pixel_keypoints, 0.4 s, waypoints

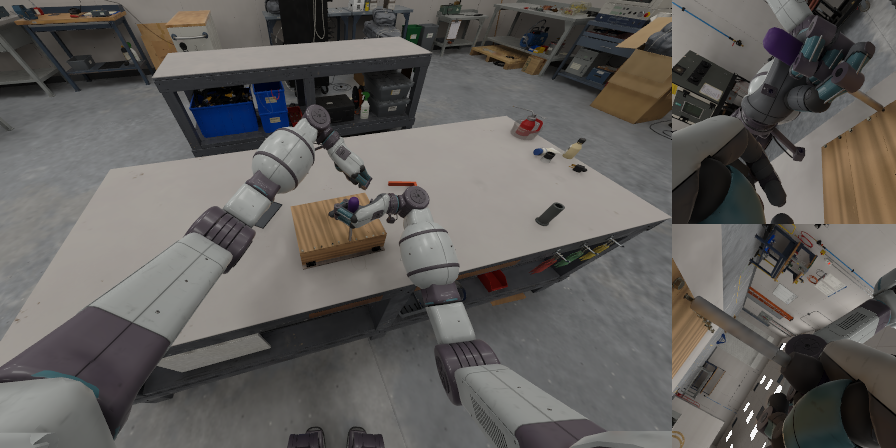R -15 -66 690, -89 -39 23, -44 62 -65, 0, tips 47 77 128, 30 51 81, 7 50 80. L 85 -140 796, 43 45 78, -63 -48 62, 1, tips 24 -43 133, 27 -74 135, 9 -54 93. Base. Head 0 50. Camera 714, 0 -64 -77

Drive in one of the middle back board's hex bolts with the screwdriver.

R529491506495465504492470504t499503499i501508492m500505496 L510406500520437504526443496t499499499i500501500m500501500 B500500500 E498498
